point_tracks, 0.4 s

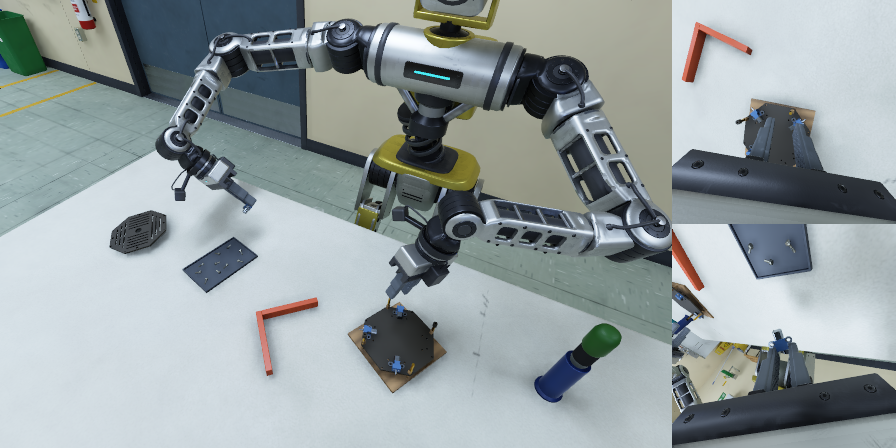R -216 -58 868, 67 56 49, -56 -5 83, 14. L 123 127 684, -34 68 65, 82 -13 56, 27. Base. Camera 658, 4 -73 -68
0: (206.8, 168.5, 0.810)
1: (250.2, 199.5, 0.854)
2: (245.3, 199.5, 0.883)
10: (430.0, 249.8, 0.605)
11: (406.6, 285.6, 0.697)
12: (389.4, 291.2, 0.671)
base: (0.000, 0.000, 0.000)

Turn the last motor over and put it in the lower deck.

0: (217.1, 189.0, 0.780)
1: (268.0, 210.2, 0.803)
2: (268.9, 206.0, 0.820)
10: (441.5, 236.3, 0.612)
11: (395.2, 262.6, 0.698)
12: (391.2, 277.1, 0.660)
